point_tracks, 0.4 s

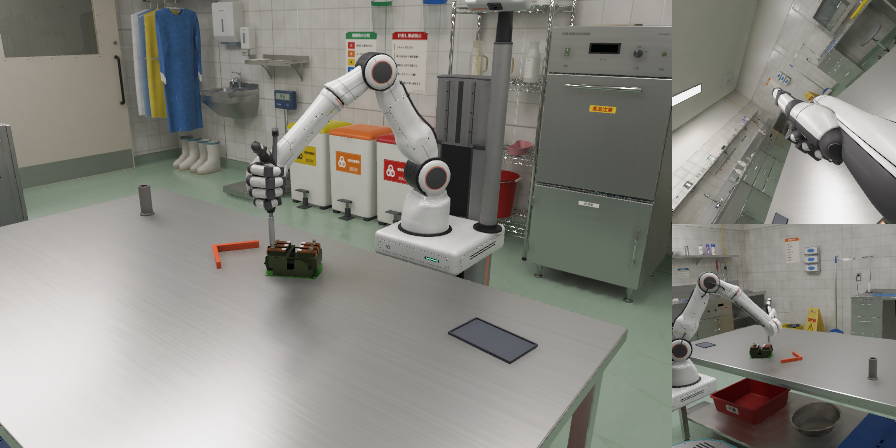R -94 -111 1323, 73 13 -67, -68 18 -71, 0, tips 94 135 113, 32 66 101, 7 66 99, -17 62 94, -41 64 92. Base. Camera 598, -1 -95 -33
0: (261.6, 171.8, 1.403)
1: (297.7, 174.9, 1.330)
2: (291.4, 175.9, 1.316)
3: (0.094, 0.135, 0.113)
4: (0.032, 0.066, 0.101)
5: (0.007, 0.066, 0.099)
6: (-0.017, 0.062, 0.094)
7: (-0.041, 0.064, 0.092)
base: (0.000, 0.000, 0.000)

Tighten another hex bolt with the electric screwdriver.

0: (262.2, 171.9, 1.405)
1: (298.4, 175.3, 1.332)
2: (292.0, 176.3, 1.317)
3: (0.092, 0.136, 0.113)
4: (0.032, 0.067, 0.099)
5: (0.007, 0.066, 0.097)
6: (-0.017, 0.063, 0.092)
7: (-0.041, 0.064, 0.091)
